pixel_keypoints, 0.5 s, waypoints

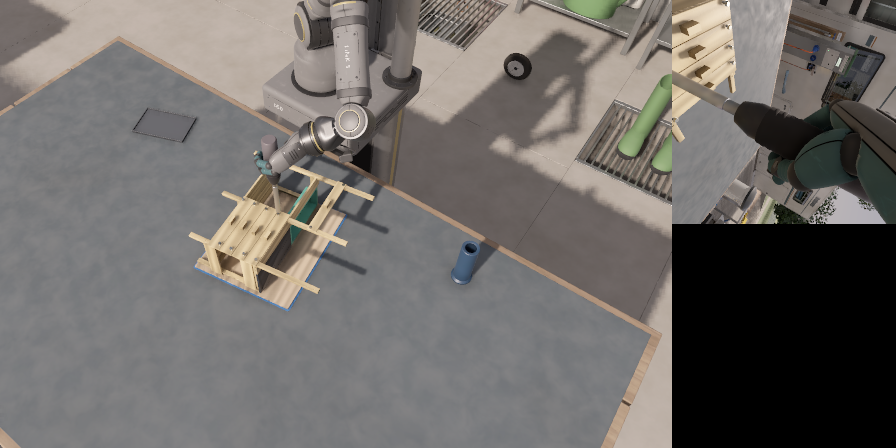R -148 -131 1164, -66 -15 74, -61 67 -41, 0, tips 13 41 103, 17 46 103, 4 36 104. Base. Camera 1138, 1 -59 -81

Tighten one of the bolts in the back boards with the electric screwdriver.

R463410506431398507422410505t502513494i499489495m500501500 B500500500
